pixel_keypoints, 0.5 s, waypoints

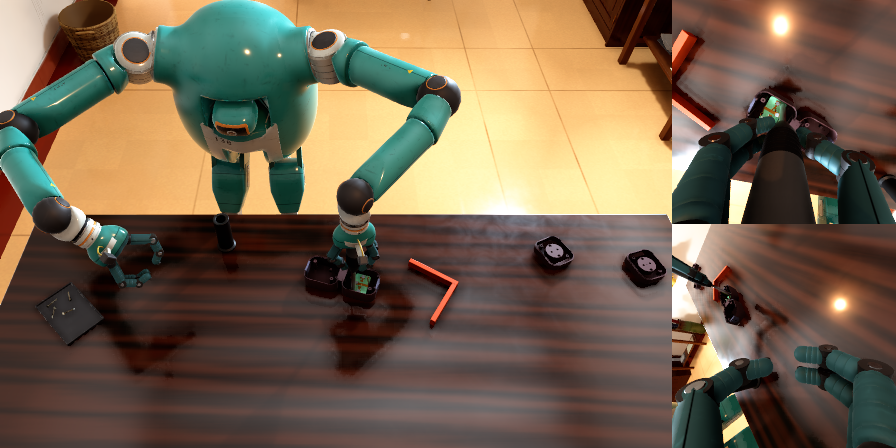R -397 100 1237, 69 50 53, -60 80 3, 20, tips 0 -19 129, 12 18 131, -12 18 131. L 39 90 1280, 1 61 79, -98 15 -10, 23, tips 0 20 145, 12 -17 146, -12 -22 146. Base. Camera 1935, 1 -64 -77

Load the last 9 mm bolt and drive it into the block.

R270529499325556499313580500t500500500i500500500m500500500 L518518514511566514523563513t500483494i500514495m500516495 B500500500
